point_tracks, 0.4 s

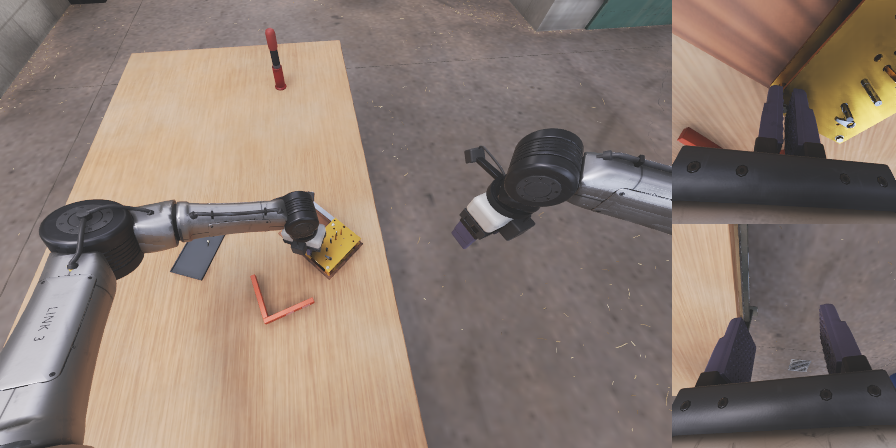R 261 11 485, 0 47 88, 90 -38 20, 60. L -77 60 705, 1 47 88, 96 24 -14, 7. Base. Head 2 62. Camera 705, 0 -47 -88
0: (515.9, 191.6, 0.379)
1: (458.7, 237.3, 0.477)
2: (493.1, 220.9, 0.493)
10: (301.2, 224.6, 0.599)
11: (311.3, 246.8, 0.703)
12: (301.8, 244.2, 0.707)
base: (0.000, 0.000, 0.000)
head: (0.035, 1.083)

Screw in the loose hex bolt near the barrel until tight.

0: (517.1, 192.2, 0.378)
1: (459.6, 238.0, 0.476)
2: (494.0, 221.5, 0.492)
10: (302.1, 229.7, 0.616)
11: (309.9, 251.2, 0.719)
12: (304.0, 247.4, 0.724)
head: (0.032, 1.082)
